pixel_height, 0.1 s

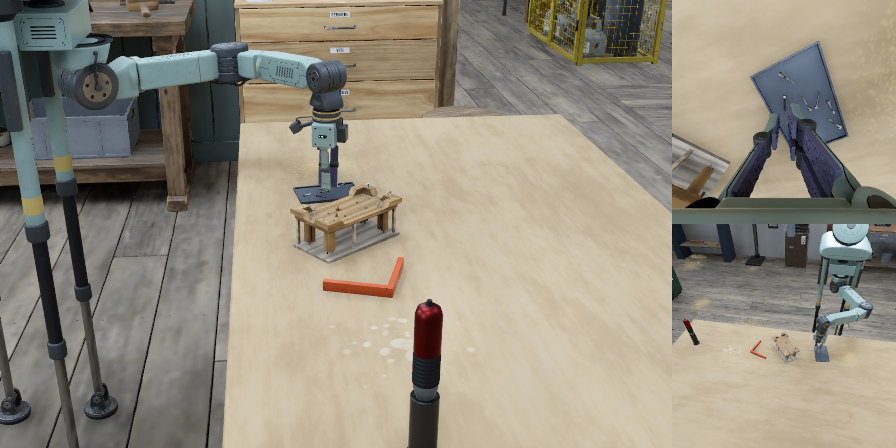R -23 714 1843, 0 100 0, 20 0 98, 11. Base. Camera 760, 0 41 91, 100 0 0

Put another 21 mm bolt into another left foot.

R317182039500500500500 B500500500
